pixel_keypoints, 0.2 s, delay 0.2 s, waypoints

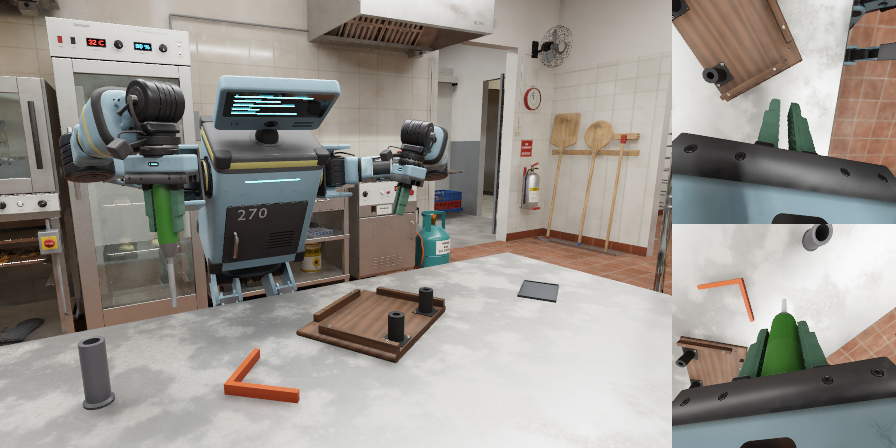R -297 1 739, 1 98 18, -99 -1 13, 33. L 169 -37 1132, -22 97 12, -30 -18 94, 11. Base. Camera 421, -1 -98 -19

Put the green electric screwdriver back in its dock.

R269390427288501427265499430 L572412501559476501564478501 B500499500
